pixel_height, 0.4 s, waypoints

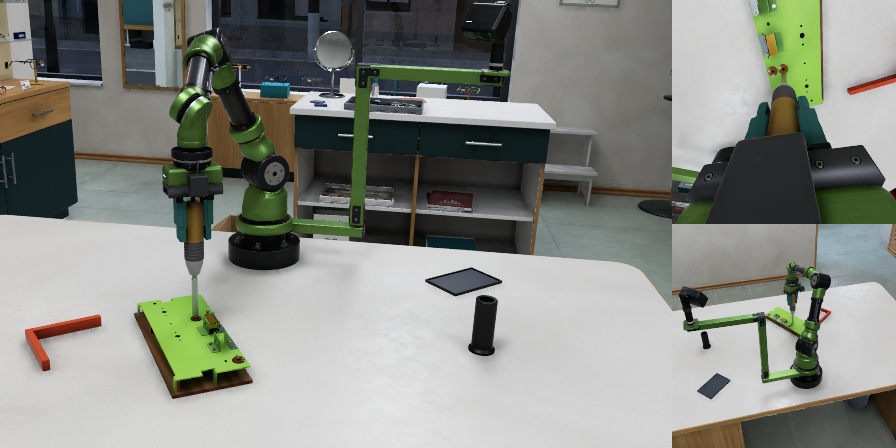R -237 416 1211, 0 100 0, -90 0 -43, 34. Camera 612, 1 31 95, 100 -4 0

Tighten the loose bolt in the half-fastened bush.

R193233193500500500466
